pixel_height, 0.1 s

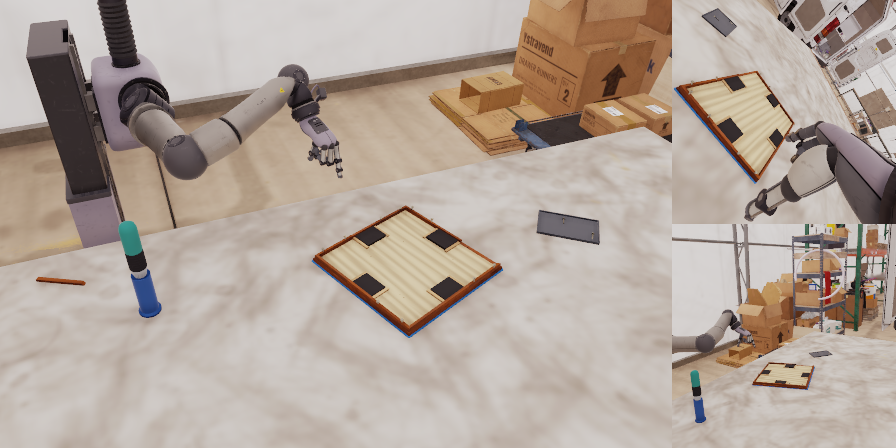R -28 711 1139, -4 100 -2, 68 1 -73, 61, tips 12 -11 103, 13 89 104, 5 37 62, -9 33 55. Base. Camera 914, 0 61 79, 100 0 0

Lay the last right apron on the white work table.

R324165202500500500499t500501500i500500500m500500500r500500500 B441500500
